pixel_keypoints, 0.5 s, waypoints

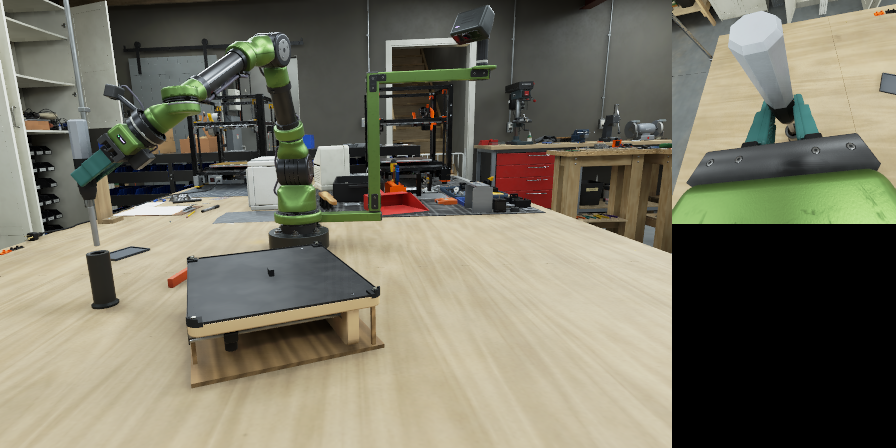R -450 -88 754, -80 59 7, -7 -20 98, 28. Camera 301, -3 -98 -20

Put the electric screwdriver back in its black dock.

R308413516256473535261471498
